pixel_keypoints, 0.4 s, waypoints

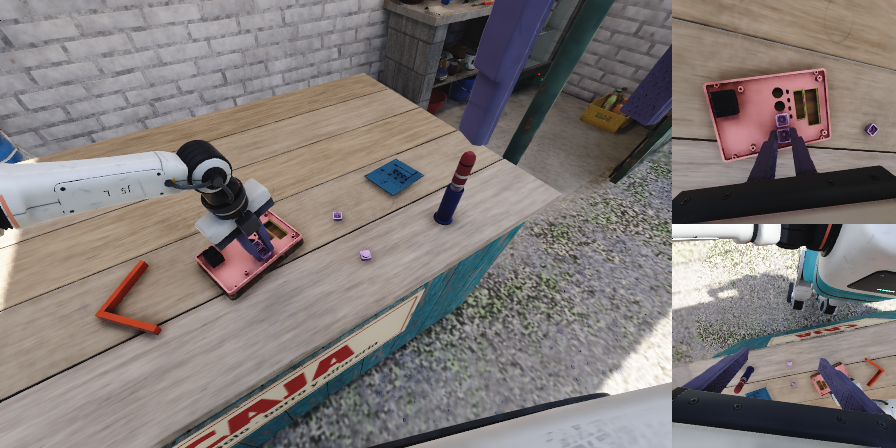R 166 -81 203, 0 65 76, -98 15 -12, 128. L -162 58 624, 11 54 83, 66 -67 35, 22. Base. Camera 551, 0 -65 -76

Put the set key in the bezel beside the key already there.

R889064501815318500634346500 L408489506429534494422543505 B500500500
